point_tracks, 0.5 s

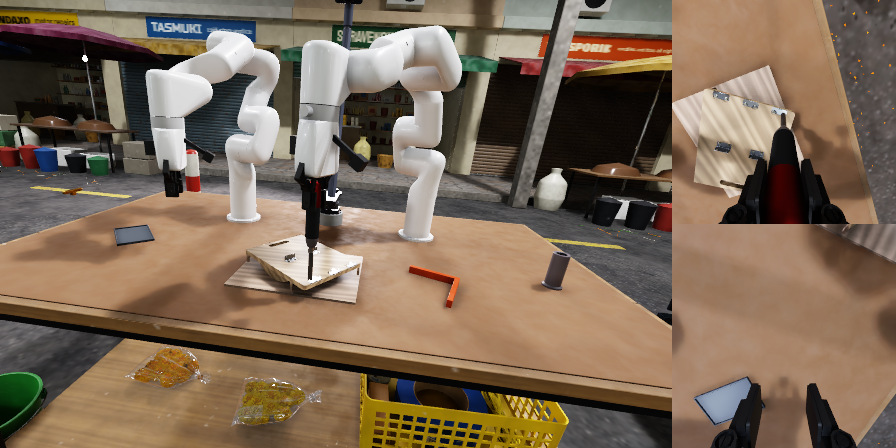R -436 -102 839, -7 95 32, 23 33 -92, 40. L -45 -56 643, -8 95 31, -47 23 -85, 30. Camera 391, 7 -95 -32
0: (168.6, 139.2, 0.801)
1: (175.8, 182.9, 0.867)
2: (170.3, 187.6, 0.812)
10: (317.0, 135.9, 0.607)
11: (306.8, 198.1, 0.622)
12: (319.6, 194.2, 0.664)

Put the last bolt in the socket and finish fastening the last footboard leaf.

0: (168.6, 139.2, 0.801)
1: (175.8, 182.8, 0.867)
2: (170.2, 187.6, 0.812)
10: (317.2, 139.1, 0.609)
11: (308.9, 200.3, 0.631)
12: (318.0, 197.4, 0.661)
